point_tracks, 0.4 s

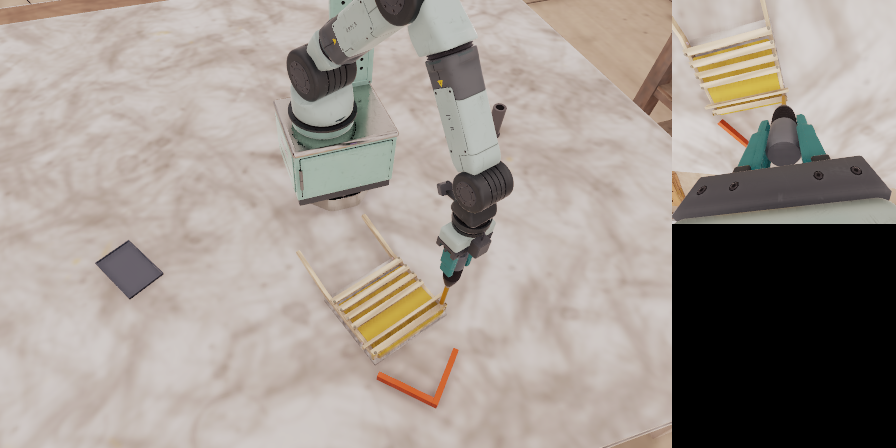R 238 78 983, -1 63 78, 83 -42 36, 36. Camera 1010, 0 -62 -78
0: (467.9, 224.1, 0.889)
1: (444.1, 268.5, 0.973)
2: (465.0, 255.8, 0.992)

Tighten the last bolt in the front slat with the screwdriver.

0: (467.2, 223.6, 0.887)
1: (450.9, 263.7, 0.977)
2: (458.5, 259.0, 0.984)
